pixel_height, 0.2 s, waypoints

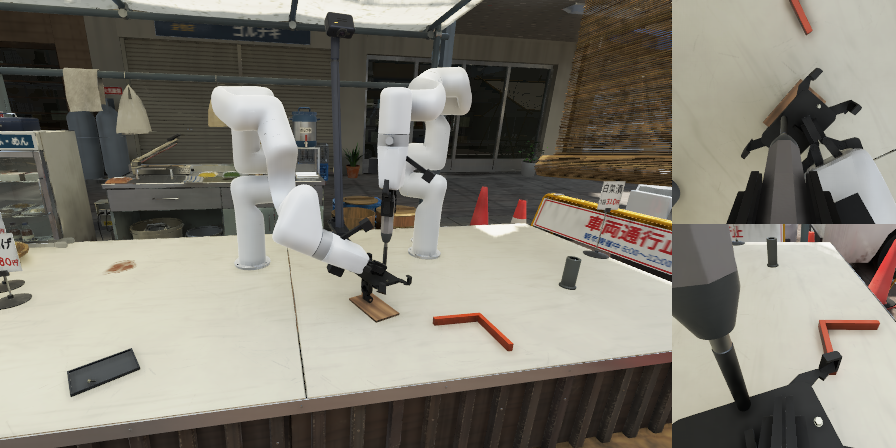R 112 361 801, 88 44 17, 18 0 -98, 0. L 140 202 840, 0 100 0, -33 -1 -94, 30. Camera 491, 0 29 96, 100 -2 0

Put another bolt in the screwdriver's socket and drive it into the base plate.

L388206285501500500470
